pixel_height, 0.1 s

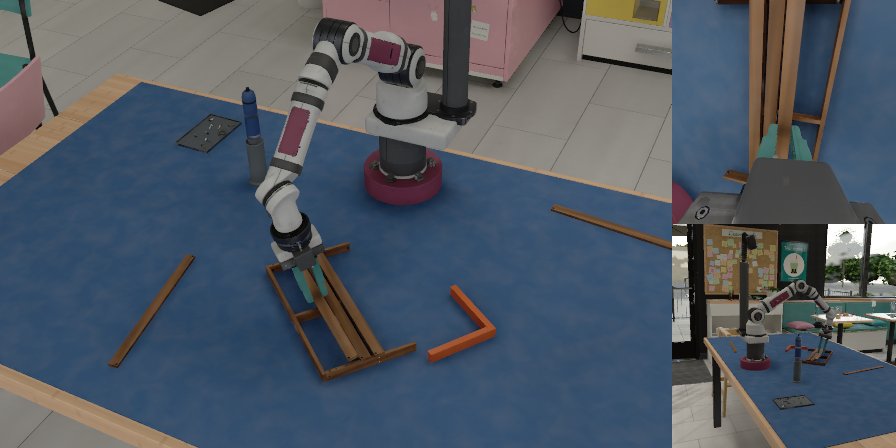R -99 1083 1192, 19 98 8, -91 20 -36, 18. Camera 1130, -3 61 79, 100 6 0

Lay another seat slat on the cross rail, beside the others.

R315292044500500500482
